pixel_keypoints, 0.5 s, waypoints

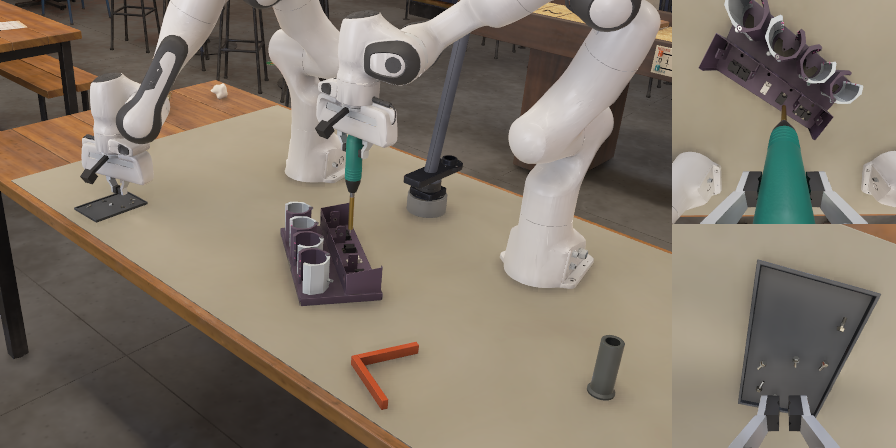R -536 -87 1955, -2 90 44, -88 -23 42, 7. L 39 -159 1670, -4 89 46, -71 -35 61, 36. Camera 888, 4 -89 -46

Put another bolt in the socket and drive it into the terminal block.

R276382501285452501275446503 L526328505515404503530414507
